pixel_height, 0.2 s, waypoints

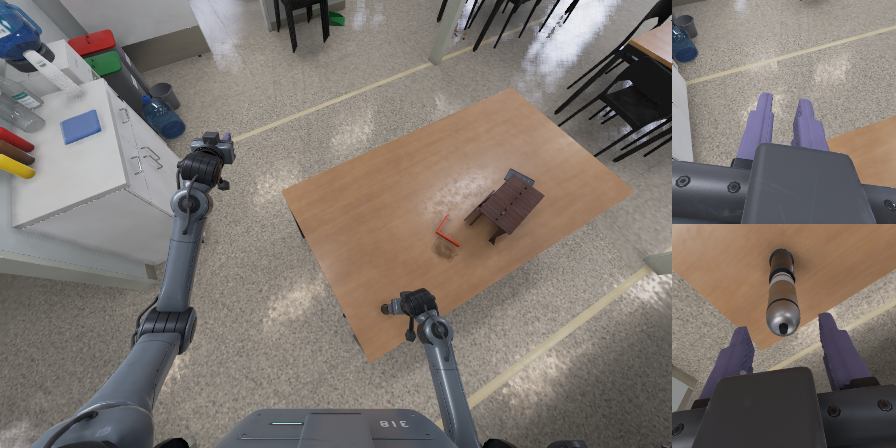R 235 878 22, 0 100 -4, 100 0 3, 60. L -341 527 492, -14 44 89, 98 19 7, 22. Base. Head 0 68. Camera 1128, 0 93 38, 100 0 0

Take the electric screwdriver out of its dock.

R396308196500501499500 L221137601 B499500500
